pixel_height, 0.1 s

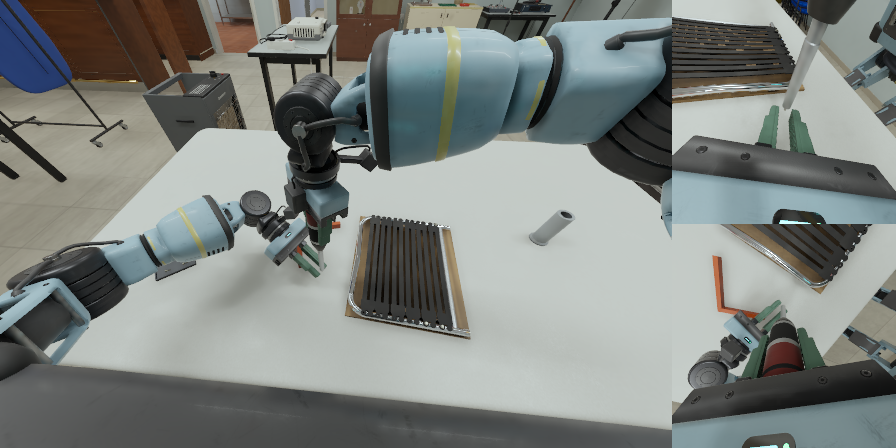R -34 324 260, -4 100 -2, 55 0 -84, 37. L -43 484 269, 72 48 -50, -56 -1 -83, 16. Base. Head 5 50. Camera 532, 0 76 65, 100 0 0

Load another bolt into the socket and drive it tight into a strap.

R317229209500500500488 L317268048500500500501 B500500500
